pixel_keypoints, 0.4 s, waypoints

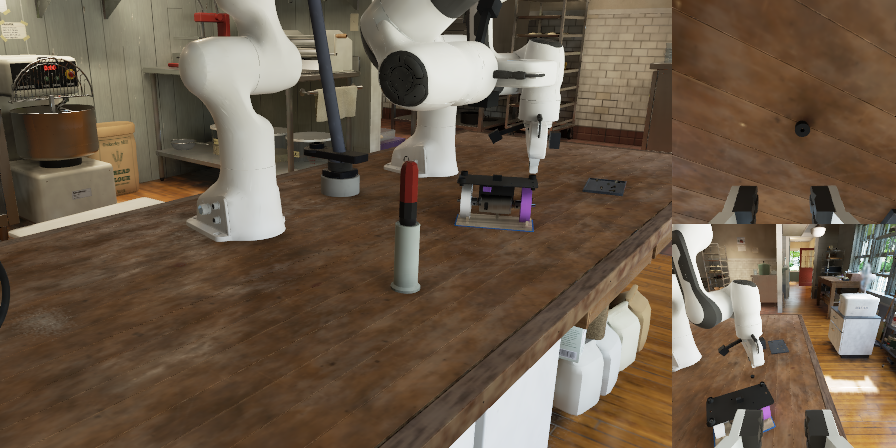R 267 -245 951, 65 -23 72, 76 20 -62, 26. L 467 -138 1421, 0 95 30, 27 -29 92, 32. Camera 396, 0 -95 -30

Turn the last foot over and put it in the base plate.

R629274500654268498679269502 L697367525691436524694444524
